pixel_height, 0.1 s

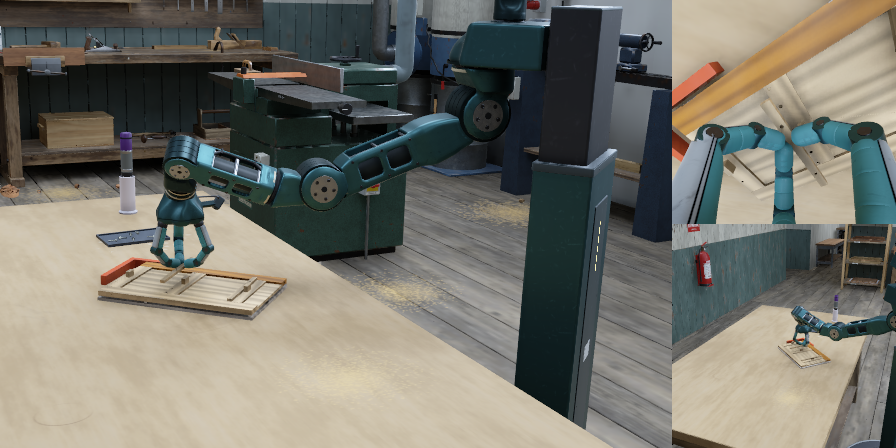R -292 548 1698, -1 100 -2, 23 -1 -97, 6, tips 0 -8 136, 15 9 136, -7 4 136. Base. Camera 593, 1 26 97, 100 -3 0

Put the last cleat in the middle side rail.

R181269038502498497494t500503497i493497496m506496496
